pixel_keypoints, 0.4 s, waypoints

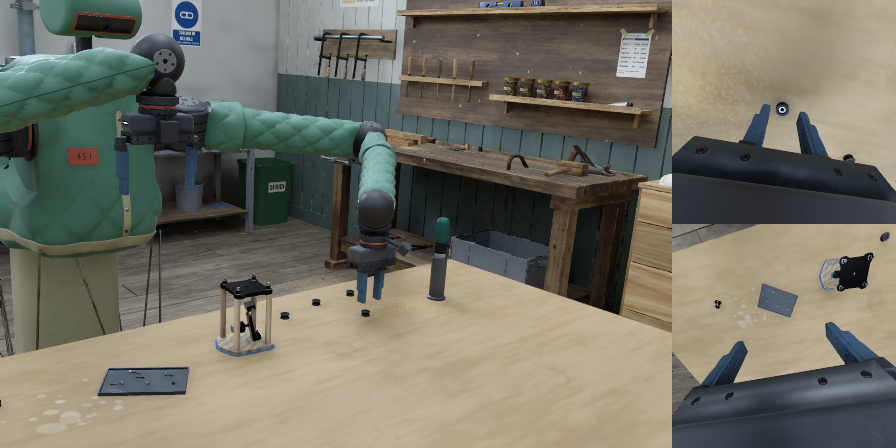R -305 -67 1155, -6 97 23, 77 -11 63, 110. L 78 167 1569, -6 97 24, -77 11 -63, 38. Camera 1344, 5 -97 -24

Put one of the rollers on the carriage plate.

R322335500 L533552510520628510538621509
